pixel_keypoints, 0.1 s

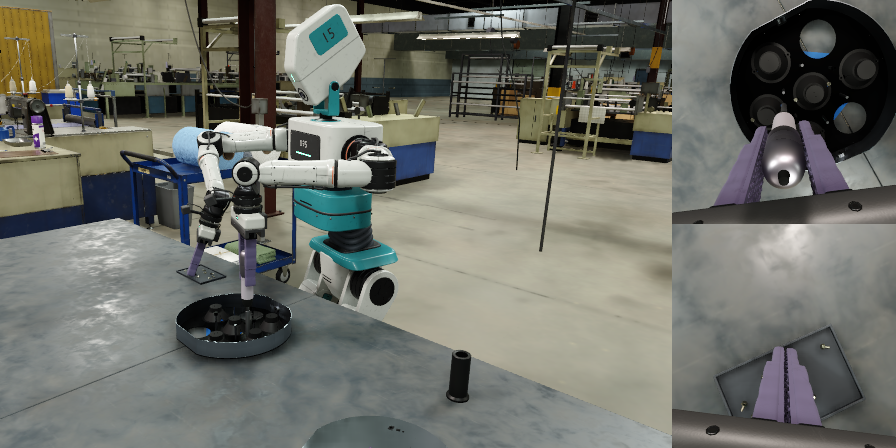R -467 154 1757, -36 92 17, -24 -27 93, 2. L -214 129 1308, -4 96 26, -42 -25 87, 36. Base. Camera 1409, 3 -96 -27

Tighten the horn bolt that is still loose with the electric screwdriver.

R368520500356573498356568503 L412506503411576491413579515 B500500500
